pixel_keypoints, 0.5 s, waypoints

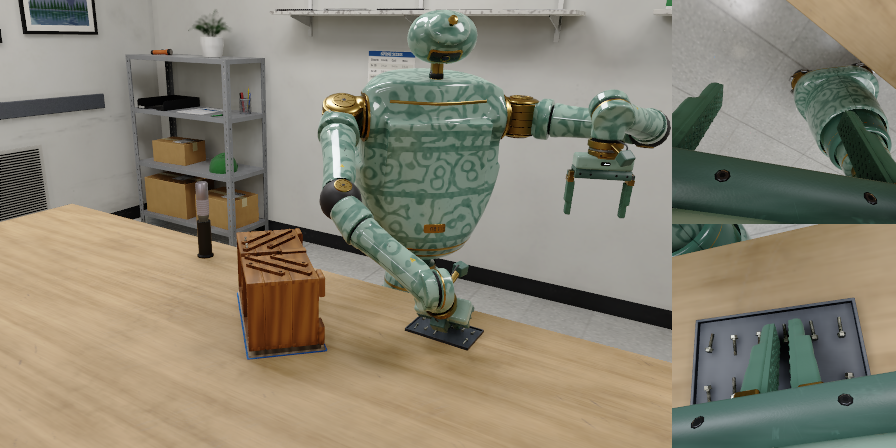R 259 220 1273, 35 45 82, 87 16 -46, 10. L 557 -30 1237, -2 95 32, -98 -8 17, 100. Base. Camera 626, 2 -95 -32

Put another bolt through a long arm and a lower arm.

R605610496606634499625641494 L765396500726475500785481500 B500500500
